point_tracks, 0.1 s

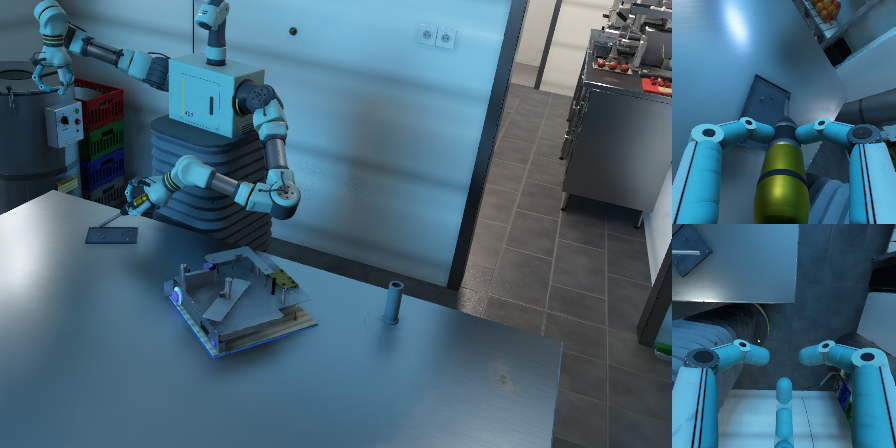R -892 -424 2086, -11 88 46, -65 -41 64, 36, tips 0 -26 133, 23 13 133, -22 13 133. L -616 -51 1966, -83 44 34, -49 -87 -5, 28, tips 0 22 131, 18 -9 132, -21 -10 132. Base. Camera 1025, 11 -88 -46
0: (53.8, 53.5, 2.031)
1: (60.4, 93.4, 2.068)
2: (53.9, 88.5, 2.104)
3: (0.000, -0.026, 0.133)
4: (0.023, 0.013, 0.133)
5: (-0.022, 0.013, 0.133)
10: (160.5, 187.9, 1.925)
11: (127.3, 199.4, 1.965)
12: (135.3, 213.2, 1.968)
13: (0.000, 0.022, 0.131)
14: (0.018, -0.009, 0.132)
15: (-0.021, -0.010, 0.132)
base: (0.000, 0.000, 0.000)

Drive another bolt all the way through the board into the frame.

0: (53.9, 53.5, 2.031)
1: (60.5, 93.4, 2.068)
2: (54.0, 88.5, 2.104)
4: (0.023, 0.014, 0.133)
10: (170.4, 201.1, 1.940)
11: (135.0, 208.2, 1.971)
12: (139.0, 218.3, 1.975)
13: (0.000, 0.005, 0.120)
14: (-0.002, 0.003, 0.114)
15: (0.000, 0.002, 0.116)
